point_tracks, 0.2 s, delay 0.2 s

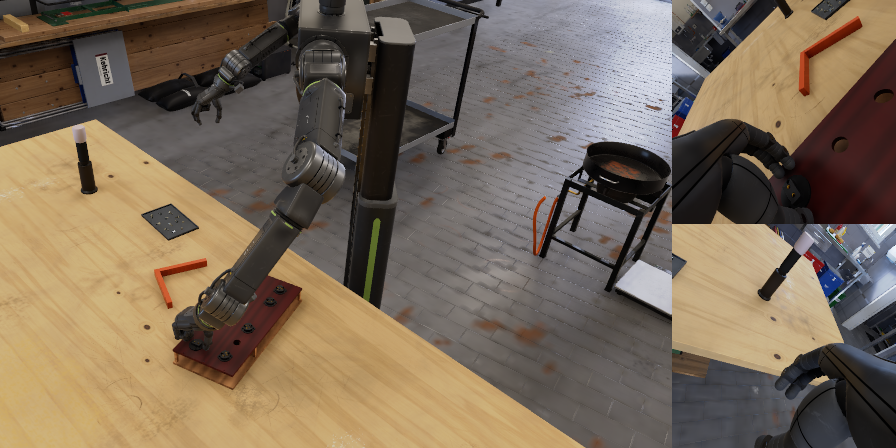R -405 -329 1968, -7 82 57, -96 11 -28, 42, tips 12 12 104, 20 67 105, 5 67 105, -8 34 55, -18 33 50. L -295 246 1311, -9 81 58, 83 39 -41, 36, tips 13 -14 105, 20 -63 106, 6 -63 106, -8 -34 53, -18 -34 47. Base. Camera 1787, 8 -82 -57
0: (205.9, 83.8, 1.900)
1: (217.4, 118.9, 1.977)
2: (197.6, 120.1, 1.960)
3: (0.012, 0.012, 0.104)
4: (0.020, 0.067, 0.105)
5: (0.005, 0.067, 0.105)
6: (-0.008, 0.034, 0.055)
7: (-0.018, 0.033, 0.050)
10: (193.2, 297.3, 1.241)
11: (205.4, 345.4, 1.299)
12: (185.8, 333.1, 1.322)
13: (0.013, -0.014, 0.105)
14: (0.020, -0.063, 0.106)
15: (0.006, -0.063, 0.106)
16: (-0.008, -0.034, 0.053)
17: (-0.018, -0.034, 0.047)
base: (0.000, 0.000, 0.000)

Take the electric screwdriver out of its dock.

0: (205.9, 83.8, 1.900)
1: (217.4, 119.0, 1.977)
2: (197.6, 120.1, 1.960)
10: (193.3, 296.2, 1.239)
11: (205.6, 344.5, 1.297)
12: (185.8, 332.0, 1.320)
13: (0.012, -0.014, 0.105)
14: (0.020, -0.064, 0.106)
15: (0.006, -0.064, 0.106)
16: (-0.008, -0.034, 0.055)
17: (-0.017, -0.033, 0.049)
